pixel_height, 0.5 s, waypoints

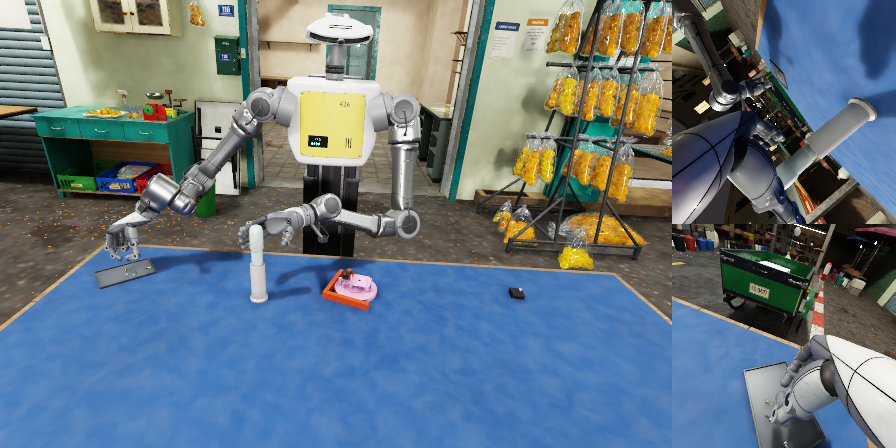R -584 578 917, 1 95 -31, -100 4 6, 0, tips 18 38 122, 19 63 124, 7 47 80, -11 43 71. L -166 470 849, -28 6 -96, 95 -13 -28, 104, tips 9 10 133, 25 -111 135, 6 -113 136, -12 -113 132. Base. Camera 628, 2 43 90, 100 -5 0

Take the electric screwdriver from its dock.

R123259050500500500499t500500500i500500500m500500500r500500501 L247260153501501500500t500499500i500498500m500500500r500501500 B500500500
